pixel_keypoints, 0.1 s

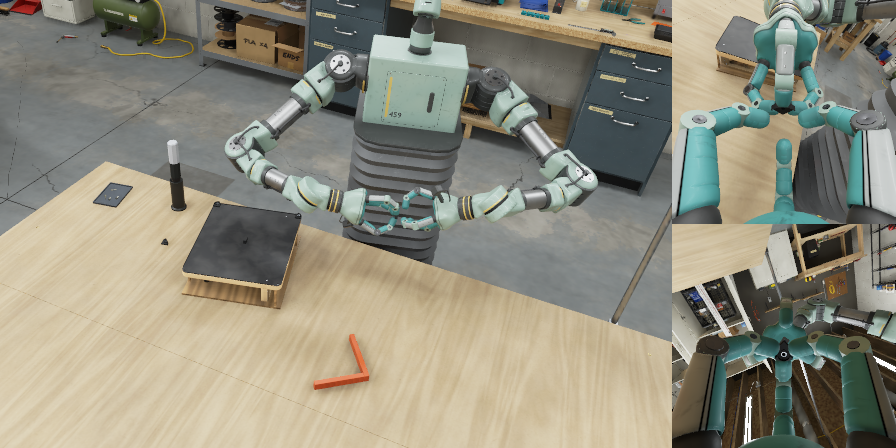R 159 -22 1567, 97 22 6, 22 -97 7, 12, tips 0 -14 133, 12 7 132, -12 6 133. L 176 -20 1568, -90 12 42, -9 -99 9, 33, tips 0 25 133, 21 -13 133, -21 -12 132. Base. Camera 1162, 8 -79 -61

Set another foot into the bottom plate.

R502466486544496497546485496t500504497i494497496m510495493 L624472492578470497582504495t500500500i500500500m500500500 B500500500
